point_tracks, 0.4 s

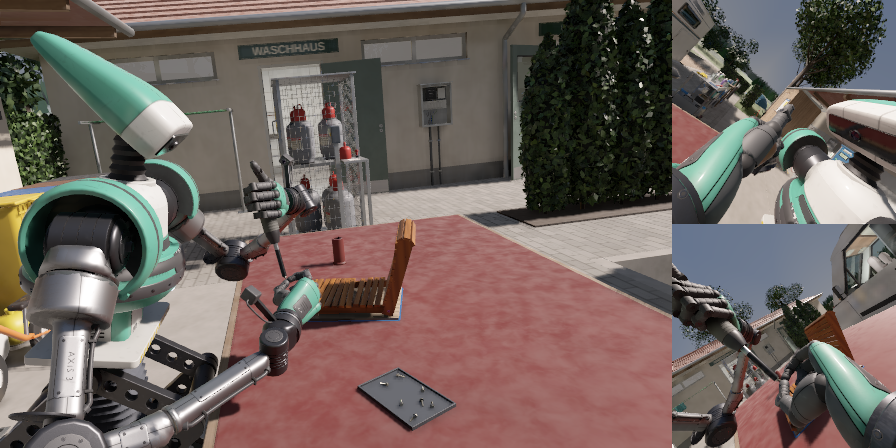R -104 122 984, -39 -15 91, 81 -52 26, 0, tips 18 41 106, 19 53 108, 7 45 62, -10 43 56, -22 41 51. L -209 -53 942, -87 17 -47, -45 14 88, 0, tips 67 -95 79, 22 -48 82, 5 -45 80, -11 -40 77, -29 -46 77. Base. Camera 481, -9 -97 -22
0: (305.0, 296.7, 0.875)
1: (282.3, 282.7, 0.982)
2: (290.2, 277.5, 0.987)
3: (0.018, 0.041, 0.106)
4: (0.019, 0.053, 0.108)
5: (0.007, 0.045, 0.062)
6: (-0.010, 0.043, 0.056)
7: (-0.022, 0.041, 0.051)
10: (286.8, 189.2, 0.998)
11: (231.9, 198.1, 0.951)
12: (234.3, 196.2, 0.933)
13: (0.067, -0.095, 0.079)
14: (0.022, -0.048, 0.082)
15: (0.005, -0.045, 0.080)
16: (-0.011, -0.040, 0.077)
17: (-0.029, -0.046, 0.077)
base: (0.000, 0.000, 0.000)

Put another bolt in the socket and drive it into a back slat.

0: (301.5, 298.7, 0.873)
1: (281.2, 282.2, 0.981)
2: (289.9, 278.7, 0.987)
3: (0.021, 0.057, 0.095)
4: (0.023, 0.037, 0.096)
7: (-0.021, 0.041, 0.051)
10: (286.9, 189.3, 0.998)
11: (231.9, 198.1, 0.951)
12: (234.4, 196.3, 0.933)
13: (0.065, -0.096, 0.079)
14: (0.022, -0.048, 0.079)
15: (0.005, -0.044, 0.077)
16: (-0.011, -0.040, 0.074)
17: (-0.029, -0.045, 0.075)
